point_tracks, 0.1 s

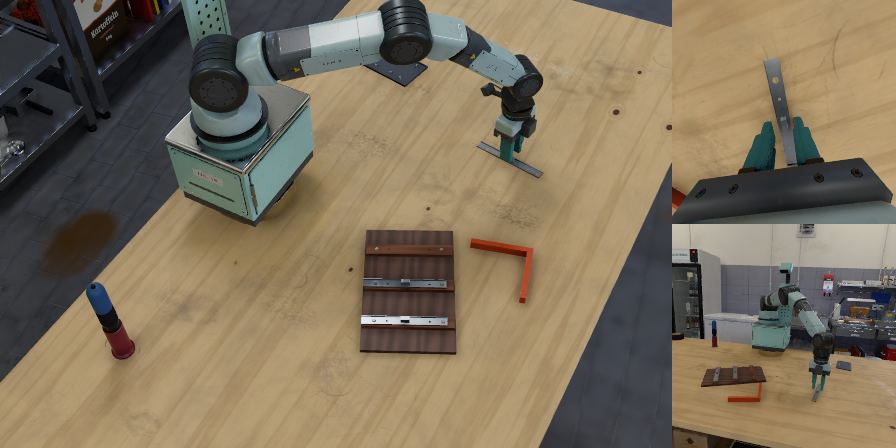R 406 -169 1978, 6 64 77, 65 -61 46, 28. Camera 1465, -6 -64 -77
0: (515.1, 111.9, 1.886)
1: (504.2, 155.9, 1.967)
2: (515.5, 144.2, 1.989)

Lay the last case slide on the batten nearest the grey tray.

0: (514.6, 115.2, 1.893)
1: (504.9, 158.3, 1.976)
2: (514.7, 148.0, 1.995)
